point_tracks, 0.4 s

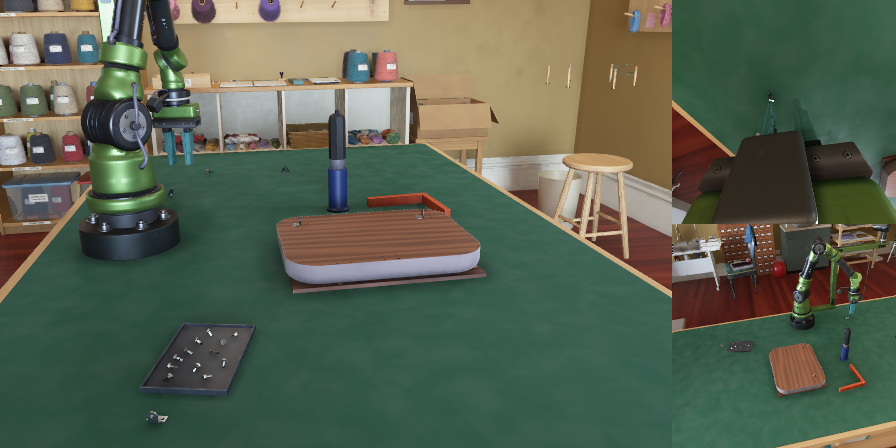R -350 -147 1374, 2 95 31, 100 0 -6, 28. Camera 375, -1 -95 -32
0: (174.4, 104.0, 1.336)
1: (169.2, 157.9, 1.375)
2: (190.1, 157.8, 1.372)

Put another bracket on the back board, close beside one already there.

0: (163.3, 112.7, 1.353)
1: (157.8, 166.0, 1.388)
2: (179.4, 165.0, 1.395)
